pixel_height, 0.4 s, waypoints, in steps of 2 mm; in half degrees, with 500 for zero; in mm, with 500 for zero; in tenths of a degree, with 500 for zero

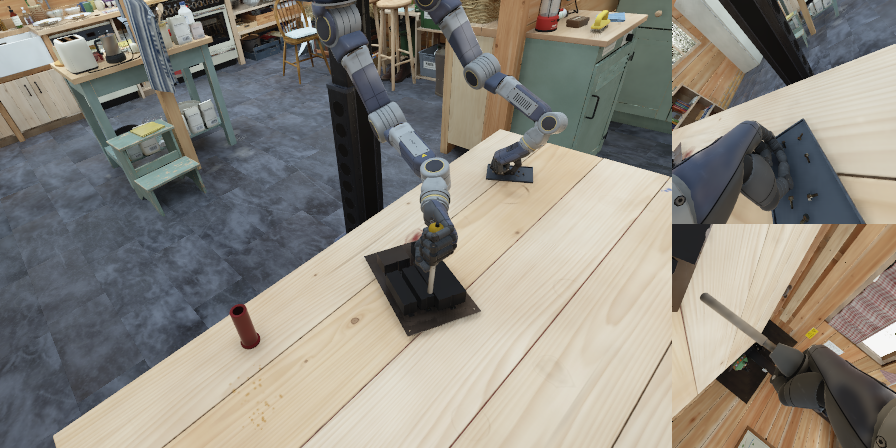R 90 575 577, -75 11 -65, 66 15 -74, 0, tips 36 65 102, 20 35 71, 6 34 70, -9 30 66, -21 29 64. L 485 803 1185, 0 100 1, 95 0 -30, 0, tips 18 -40 106, 19 -52 108, 7 -46 62, -11 -43 56, -22 -41 51. Base. Camera 1562, -7 62 78, 99 12 0

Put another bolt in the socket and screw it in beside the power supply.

R414261494500500500500t498505497i502507483m500509488r498513491l500510484 L502170390500500500500t502482489i504516487m500500500r500500500l500500500 B500500500
